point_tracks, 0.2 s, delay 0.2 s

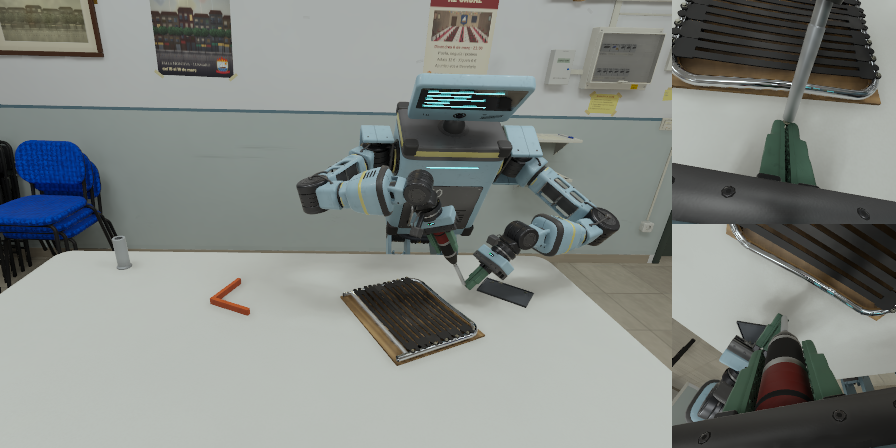R 305 64 1069, 47 75 47, -81 16 56, 37. L 395 179 1149, -70 71 9, -27 -38 88, 2. Base. Camera 654, 2 -92 -38
0: (430.0, 213.2, 1.013)
1: (455.5, 244.9, 1.053)
2: (435.5, 247.5, 1.085)
10: (497.8, 255.1, 1.139)
11: (465.8, 281.4, 1.159)
12: (470.0, 285.2, 1.140)
base: (0.000, 0.000, 0.000)

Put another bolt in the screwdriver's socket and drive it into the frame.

0: (431.7, 212.8, 1.014)
1: (454.3, 241.8, 1.069)
2: (439.4, 250.2, 1.071)
10: (497.7, 254.8, 1.139)
11: (465.8, 281.2, 1.157)
12: (469.7, 284.7, 1.140)
